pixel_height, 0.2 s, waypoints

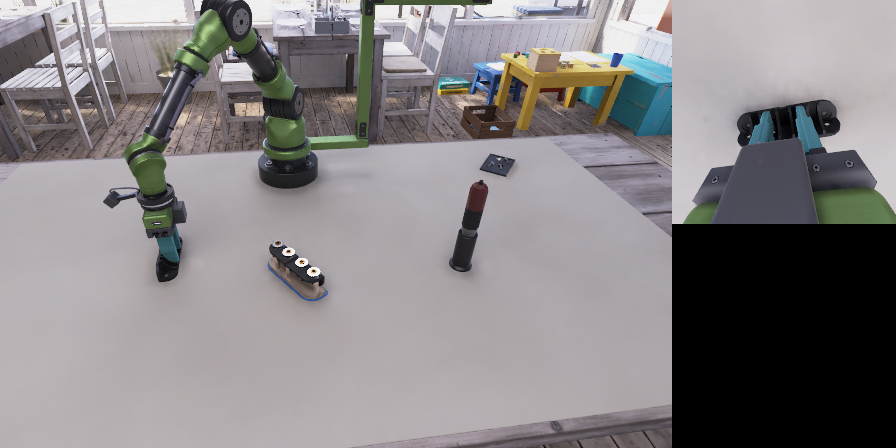R -347 584 686, 0 100 0, 20 0 -98, 34. Camera 604, 1 60 80, 100 -1 0

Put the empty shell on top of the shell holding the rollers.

R171249021500500500466
